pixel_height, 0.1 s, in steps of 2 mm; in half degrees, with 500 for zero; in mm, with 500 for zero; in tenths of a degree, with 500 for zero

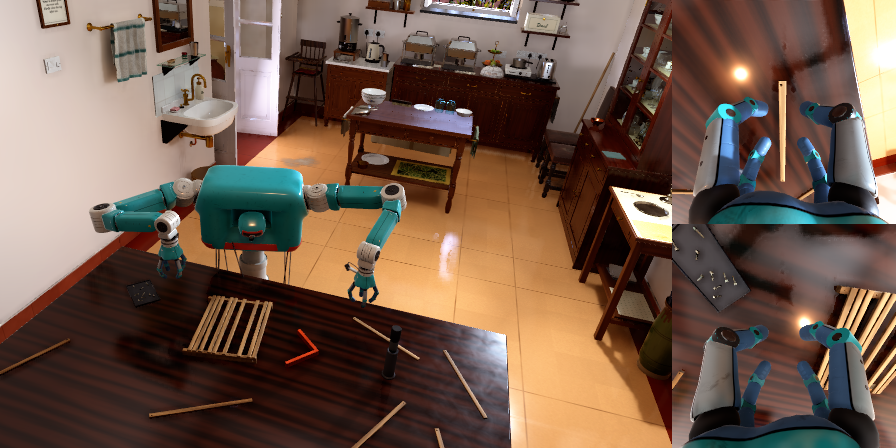R -518 1139 1569, 1 100 1, 74 -1 -67, 50, tips 0 -32 123, 31 0 123, 0 31 123, -31 0 123. L 200 1198 1557, 0 100 0, -6 0 100, 50, tips 0 32 123, 32 0 123, 0 -31 123, -32 0 123. Base. Camera 2069, 4 49 87, 100 -8 0

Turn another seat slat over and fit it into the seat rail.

R172271465500500500501t500500500i500500500m500500500r500500500 L361299433500500500501t500500500i500500500m500500500r500500500 B500500500
